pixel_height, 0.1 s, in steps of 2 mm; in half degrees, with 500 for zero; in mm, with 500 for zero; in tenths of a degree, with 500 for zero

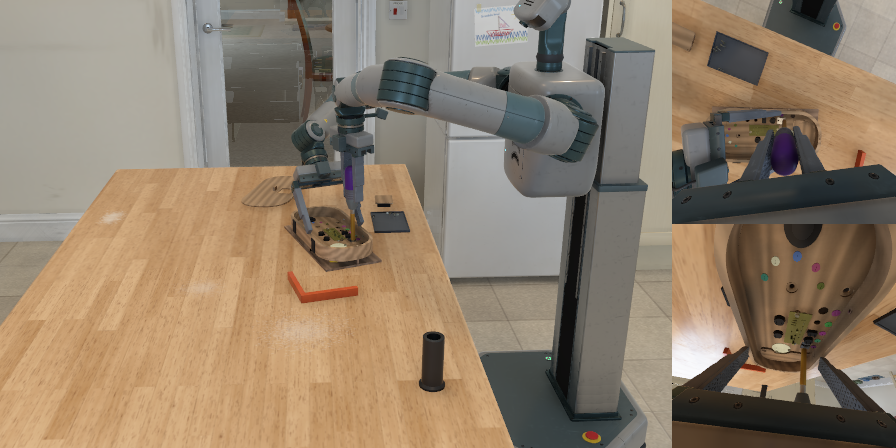R -11 734 1890, 26 70 -66, 93 0 37, 128. L 37 654 1884, 3 100 2, 53 0 -85, 34. Base. Camera 1562, 0 36 93, 100 1 0

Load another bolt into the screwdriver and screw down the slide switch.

L352194454501500500490 B500500500
